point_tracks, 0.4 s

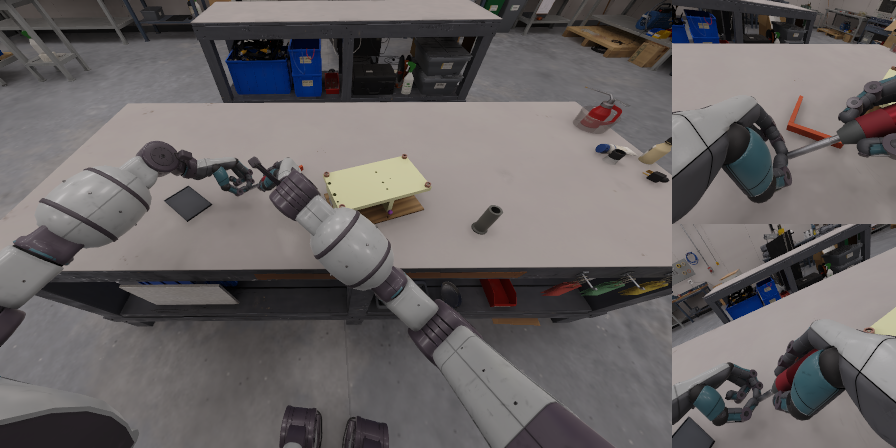R -210 -130 681, -73 12 68, 42 -70 58, 21, tips 20 35 153, 34 77 155, 9 77 154. L -297 -116 765, 58 65 50, -26 72 -64, 0, tips 23 -50 133, 28 -65 136, 9 -55 85. Base. Head 8 54. Camera 599, 0 -59 -81
0: (289.3, 169.2, 0.600)
1: (261.9, 184.3, 0.669)
2: (270.0, 176.3, 0.693)
3: (0.020, 0.035, 0.153)
4: (0.034, 0.077, 0.155)
5: (0.009, 0.077, 0.154)
10: (218.6, 161.7, 0.705)
11: (246.5, 191.0, 0.758)
12: (249.5, 187.3, 0.771)
13: (0.023, -0.050, 0.133)
14: (0.028, -0.065, 0.136)
15: (0.009, -0.055, 0.085)
base: (0.000, 0.000, 0.000)
head: (0.140, 0.942)

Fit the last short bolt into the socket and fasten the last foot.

0: (288.7, 169.2, 0.600)
1: (263.1, 182.9, 0.674)
2: (268.3, 177.8, 0.689)
3: (0.025, 0.061, 0.145)
4: (0.031, 0.063, 0.150)
5: (0.008, 0.070, 0.151)
10: (219.3, 161.3, 0.702)
11: (247.3, 190.8, 0.755)
12: (250.3, 187.1, 0.768)
13: (0.026, -0.056, 0.130)
14: (0.029, -0.058, 0.132)
15: (0.009, -0.056, 0.080)
head: (0.138, 0.942)
